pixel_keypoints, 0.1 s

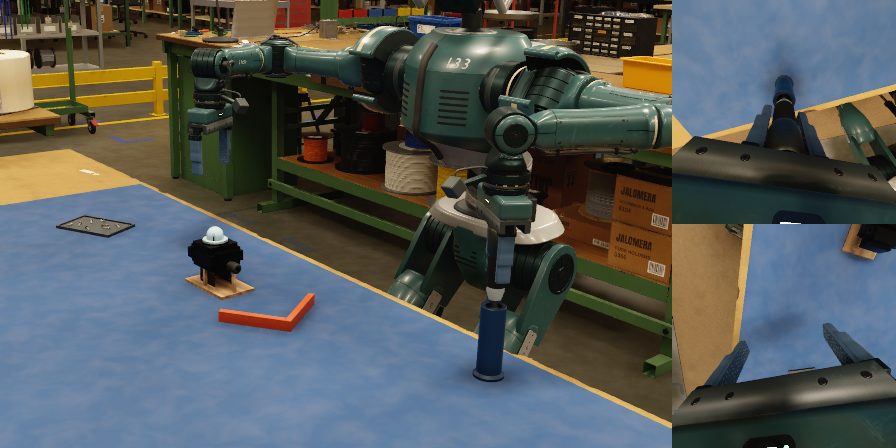R -263 -128 1866, -2 95 30, -37 27 -89, 104. L 239 68 1305, -2 96 29, -14 -29 95, 34. Base. Camera 1377, 2 -95 -30

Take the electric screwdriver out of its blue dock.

R374324500 L669409490660525478665532502 B500500500
